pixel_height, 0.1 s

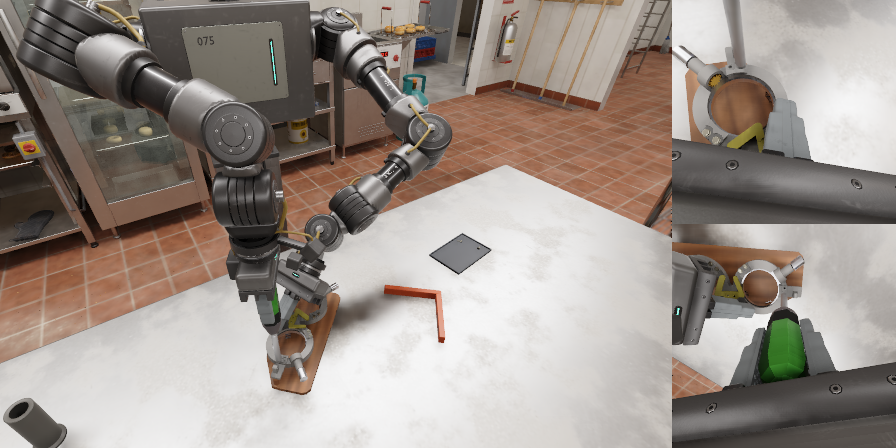R -117 450 387, 1 100 -1, 4 -1 -100, 33. L -129 586 457, -47 64 -61, -79 0 62, 0. Base. Camera 642, -1 59 81, 100 2 0

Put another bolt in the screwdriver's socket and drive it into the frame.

R268307189500500500469 L276325053500500500501 B500500500
